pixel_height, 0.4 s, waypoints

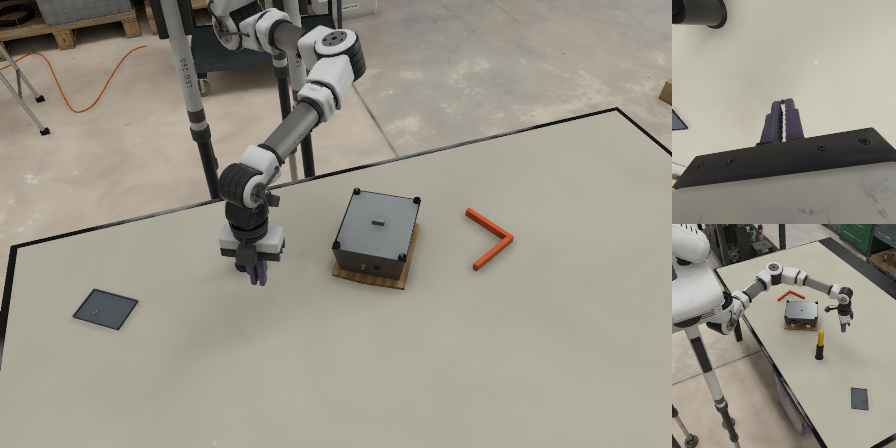R -182 829 666, -1 100 -9, 99 -1 -16, 6. Base. Camera 954, -3 72 70, 100 4 0

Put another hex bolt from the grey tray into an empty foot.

R321245145541520489494 B500500500
